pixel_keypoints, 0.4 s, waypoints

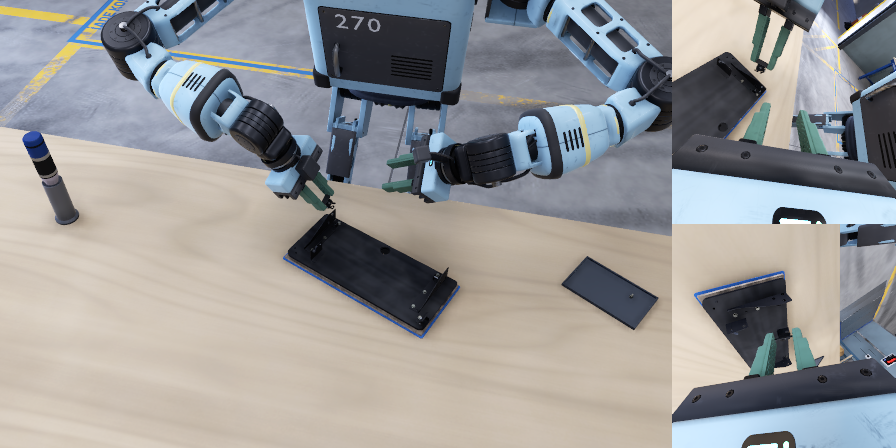R -25 -50 1215, 53 55 65, 43 -83 36, 24. L 104 -90 1177, -70 8 71, 21 -93 31, 38. Base. Camera 959, 1 -69 -72

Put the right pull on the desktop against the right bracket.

R450425487457502495469483497 L608413500558405500552447500 B500500500
